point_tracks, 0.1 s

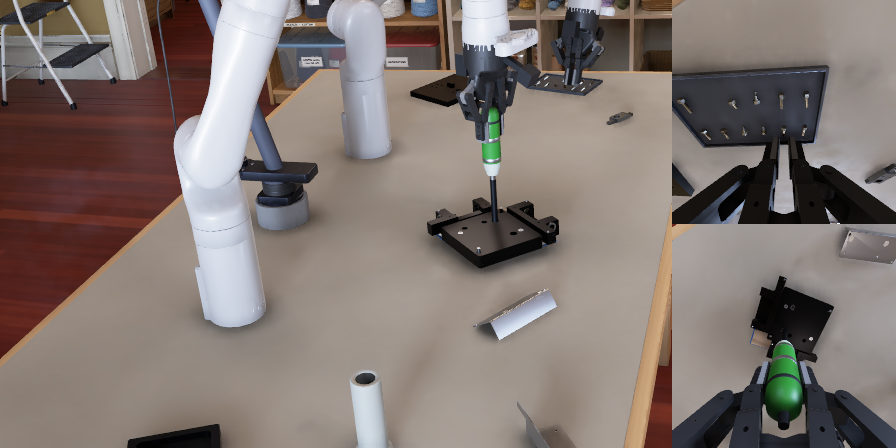R 254 -164 1711, 11 89 45, -71 38 -59, 31. L 545 -344 2379, -11 97 20, 75 21 -63, 10. Camera 851, -12 -89 -44
0: (485.7, 53.7, 1.658)
1: (498.2, 118.6, 1.726)
2: (479.1, 128.6, 1.697)
10: (580.5, 20.5, 2.356)
11: (578.0, 74.2, 2.370)
12: (566.4, 72.6, 2.389)

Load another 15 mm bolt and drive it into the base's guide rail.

0: (485.6, 58.5, 1.661)
1: (492.5, 126.1, 1.720)
2: (485.0, 130.0, 1.708)
10: (580.6, 22.8, 2.358)
11: (578.0, 76.5, 2.371)
12: (566.4, 74.8, 2.390)
